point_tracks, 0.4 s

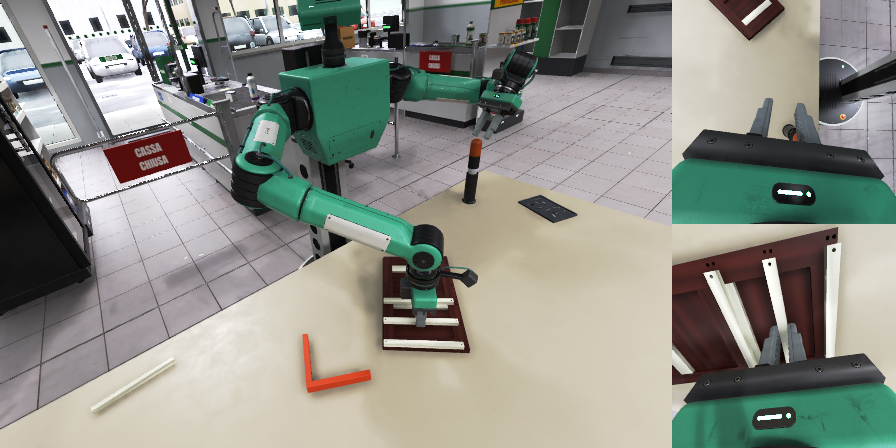R 195 218 756, 10 83 55, -12 56 -82, 11. L 446 -276 997, -41 88 24, -49 -43 76, 32. Base. Camera 643, -11 -83 -55
0: (421.6, 279.2, 0.689)
1: (418.6, 311.9, 0.768)
2: (419.9, 322.7, 0.743)
10: (502.2, 94.2, 0.969)
11: (474.3, 130.6, 1.017)
12: (488.3, 134.4, 0.978)
base: (0.000, 0.000, 0.000)

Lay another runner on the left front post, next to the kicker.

0: (421.6, 279.0, 0.690)
1: (418.3, 308.6, 0.776)
2: (420.3, 325.8, 0.736)
10: (502.3, 94.3, 0.969)
11: (474.4, 130.7, 1.017)
12: (488.4, 134.5, 0.978)
